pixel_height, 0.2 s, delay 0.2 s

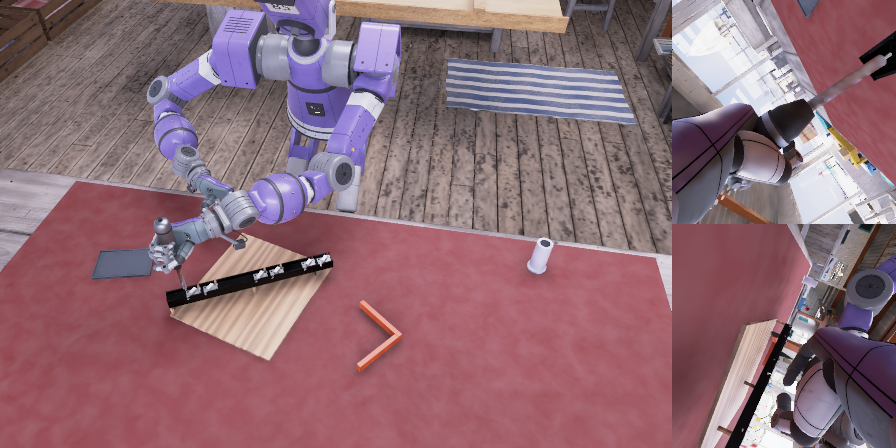R -308 1001 1030, 5 25 -97, 100 0 5, 3, tips 17 34 106, 18 60 107, 7 43 74, -10 40 66. L -385 876 761, -35 9 -93, 93 -6 -36, 0, tips 36 -63 103, 20 -36 70, 6 -35 69, -9 -32 63. Base. Camera 1082, 0 70 72, 100 1 0

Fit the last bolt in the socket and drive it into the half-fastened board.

R220222081500500500499t500500500i500500500m499500499r500501500 L155270206496501498500t499497499i502492487m500492488r499488491
